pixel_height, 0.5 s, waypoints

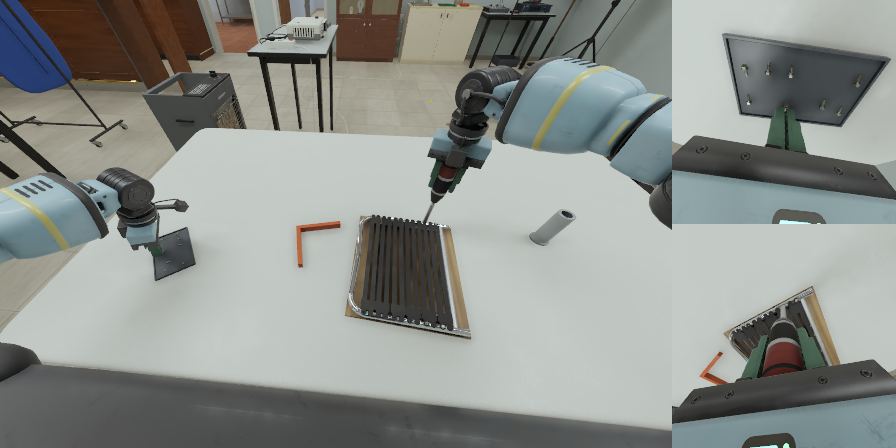R 262 358 434, -1 100 -3, 91 0 -42, 37. L -488 512 339, -23 97 -11, 42 0 -91, 2. Base. Head 5 50. Camera 529, 0 76 65, 100 0 0

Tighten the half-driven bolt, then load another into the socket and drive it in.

R440184167500500500488 L156250017500500500498 B500500500
